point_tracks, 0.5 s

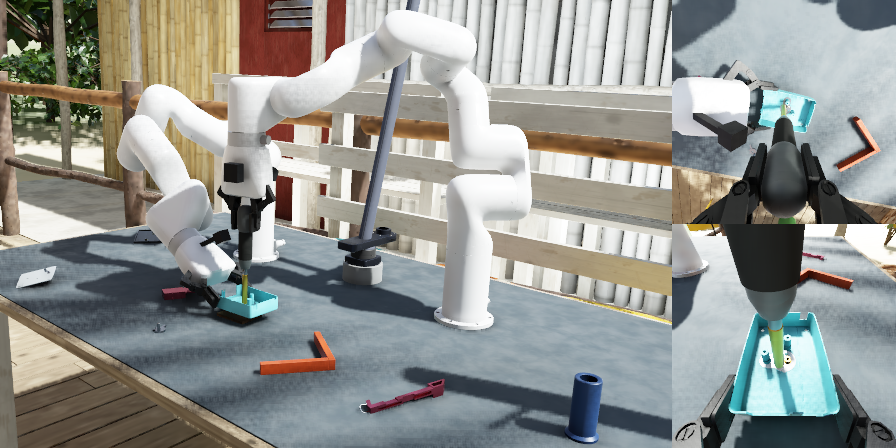R -225 149 1441, 66 63 -41, -62 16 -76, 85. L -185 -12 1384, -4 97 22, 90 13 -42, 35. Camera 518, 4 -97 -22
0: (196.8, 256.2, 1.490)
1: (247.2, 287.1, 1.481)
2: (210.4, 298.9, 1.401)
10: (245.3, 159.0, 1.357)
11: (256.1, 219.1, 1.372)
12: (233.6, 215.7, 1.396)

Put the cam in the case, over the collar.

0: (196.3, 256.1, 1.490)
1: (247.2, 286.9, 1.483)
2: (208.9, 299.1, 1.400)
10: (245.1, 139.3, 1.348)
11: (249.2, 198.9, 1.371)
12: (240.9, 197.8, 1.380)
